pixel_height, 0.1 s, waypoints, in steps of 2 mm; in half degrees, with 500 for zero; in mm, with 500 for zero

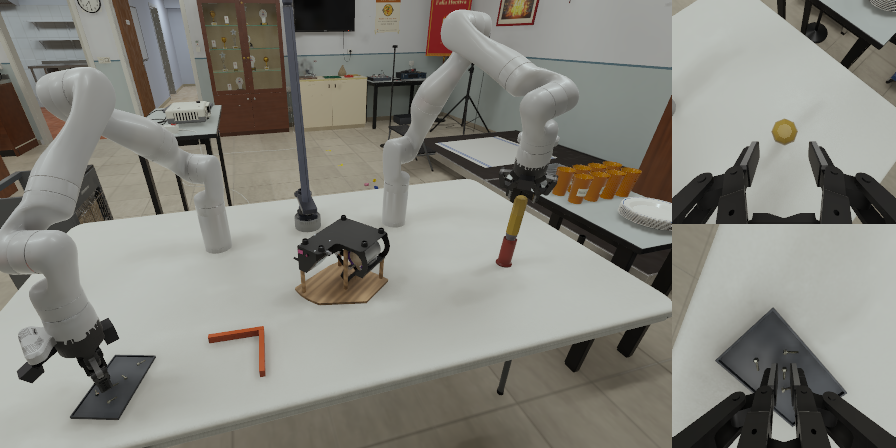R -486 609 456, 0 100 0, -73 0 68, 13. L 516 395 873, 25 87 43, 86 0 -50, 55. Camera 1410, -1 49 87, 100 1 0

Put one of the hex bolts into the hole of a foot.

R101379398500500499500 L522193508500501501500
